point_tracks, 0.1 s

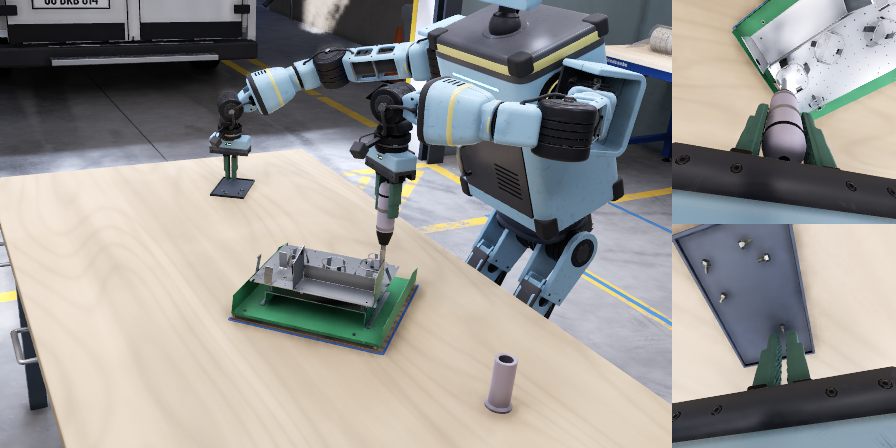R -307 -142 2241, -5 89 45, -99 -11 11, 8. L 99 -31 1493, -4 92 40, -46 -37 81, 36. Base. Camera 1546, 6 -92 -39
0: (229.3, 135.7, 2.187)
1: (234.5, 174.9, 2.239)
2: (225.3, 174.0, 2.242)
10: (390.4, 147.8, 1.445)
11: (378.6, 201.8, 1.515)
12: (393.3, 212.0, 1.470)
base: (0.000, 0.000, 0.000)

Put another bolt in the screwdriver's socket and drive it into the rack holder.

0: (228.8, 138.1, 2.190)
1: (235.7, 177.4, 2.242)
2: (223.1, 176.1, 2.246)
10: (391.0, 148.0, 1.446)
11: (383.8, 205.1, 1.502)
12: (389.1, 208.8, 1.486)
